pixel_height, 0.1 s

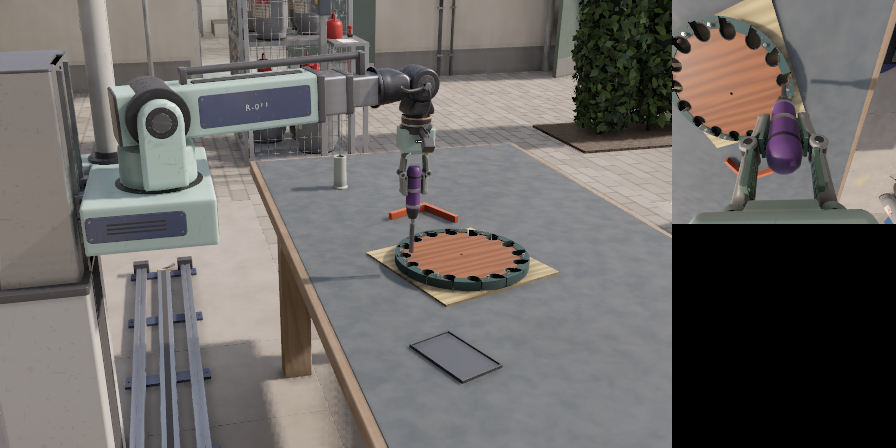R 166 519 1538, -1 100 0, -98 -1 -22, 32. Base. Camera 728, 0 37 93, 100 1 0

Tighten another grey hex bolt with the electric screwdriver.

R430188219500500500490 B500500500
